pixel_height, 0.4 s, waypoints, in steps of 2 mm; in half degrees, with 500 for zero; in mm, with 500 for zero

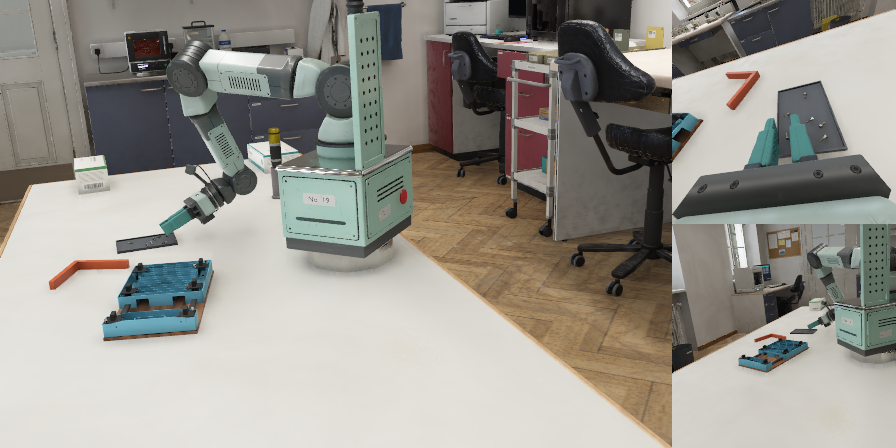R -459 544 1791, -82 43 -38, -36 12 92, 20. Camera 1347, -2 30 95, 100 6 0

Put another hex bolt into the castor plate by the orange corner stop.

R167229397500500500500
